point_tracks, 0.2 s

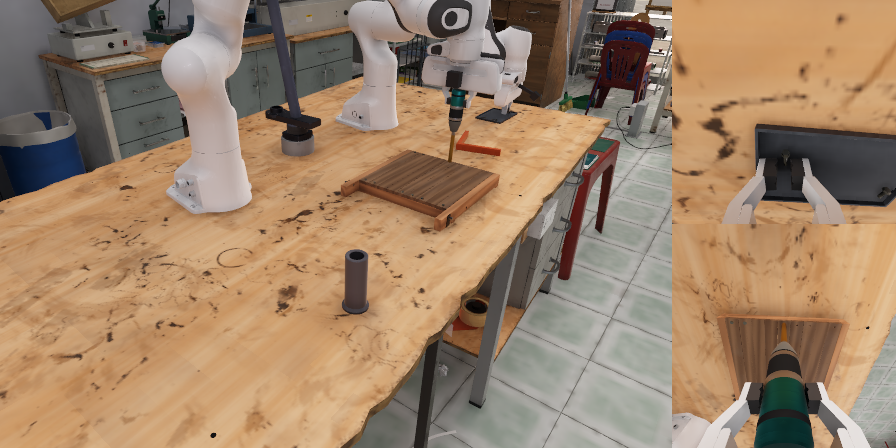R 313 -316 1267, 0 87 50, 81 30 -51, 35. L 627 -421 1818, 0 87 50, -58 41 -71, 12. Camera 560, 0 -87 -50
0: (463.1, 51.5, 1.207)
1: (446.9, 98.3, 1.281)
2: (467.1, 101.9, 1.253)
10: (510.9, 75.6, 1.758)
11: (503.5, 109.7, 1.807)
12: (506.4, 107.6, 1.829)

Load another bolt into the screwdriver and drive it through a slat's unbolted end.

0: (462.5, 53.3, 1.209)
1: (452.8, 101.0, 1.274)
2: (460.1, 102.4, 1.264)
10: (510.9, 75.6, 1.758)
11: (503.4, 109.8, 1.806)
12: (506.5, 107.5, 1.831)
